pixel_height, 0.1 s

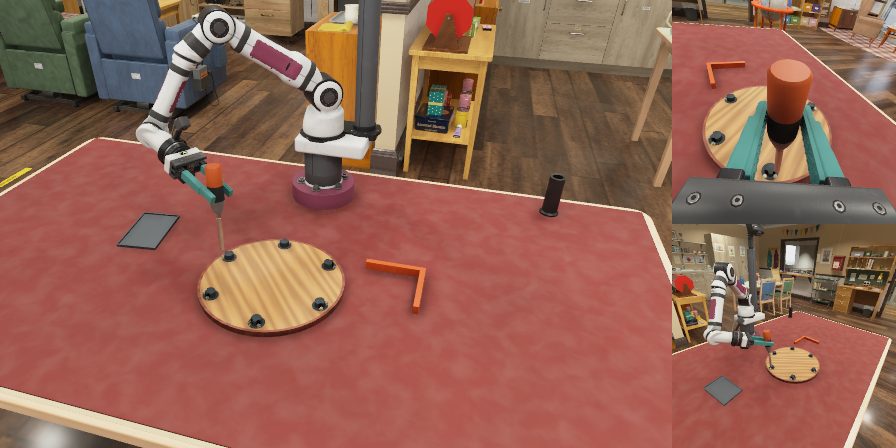R -240 549 968, 71 28 -65, -65 -8 -75, 34. Camera 724, 1 54 84, 100 -1 0

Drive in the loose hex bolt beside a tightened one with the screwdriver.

R215198174511501502490
